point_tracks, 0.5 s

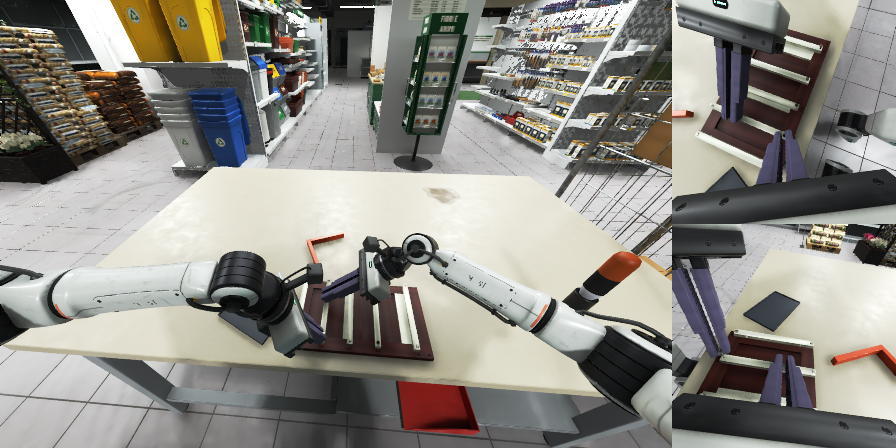R -22 179 572, -75 49 44, 6 -61 79, 7. L -38 236 480, 35 63 69, 44 55 -71, 6. Base. Head 4 38. Camera 530, 0 -79 -61
0: (364.6, 274.8, 0.519)
1: (326.0, 298.0, 0.561)
2: (327.0, 288.8, 0.583)
10: (289.6, 314.1, 0.397)
11: (319.4, 339.3, 0.471)
12: (314.8, 328.2, 0.490)
base: (0.000, 0.000, 0.000)
head: (0.069, 0.662)

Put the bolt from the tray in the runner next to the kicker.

0: (364.7, 276.4, 0.522)
1: (326.7, 300.0, 0.564)
2: (327.6, 290.4, 0.587)
10: (289.4, 315.3, 0.401)
11: (318.5, 339.0, 0.477)
12: (315.0, 330.5, 0.491)
head: (0.067, 0.662)
